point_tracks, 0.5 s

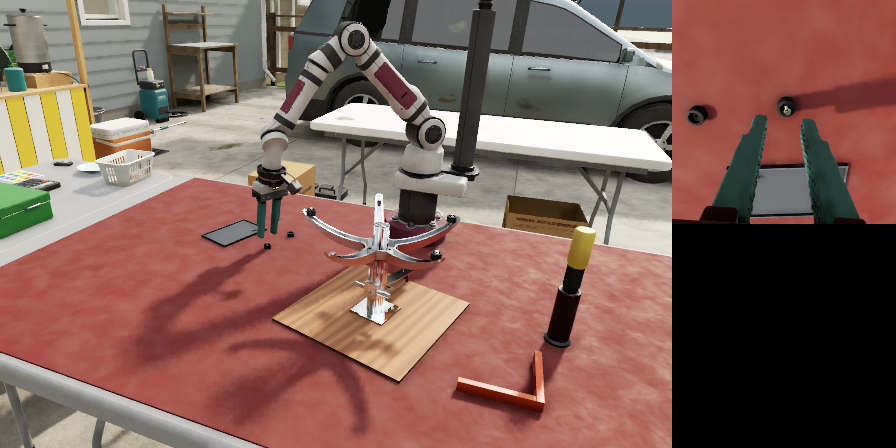R -174 18 1218, -13 88 46, -72 24 -65, 29. Camera 557, 3 -92 -40
0: (269.5, 186.8, 1.162)
1: (274.2, 227.6, 1.234)
2: (258.5, 232.4, 1.202)

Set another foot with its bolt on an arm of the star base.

0: (271.6, 193.0, 1.158)
1: (274.4, 231.2, 1.237)
2: (259.0, 236.6, 1.205)
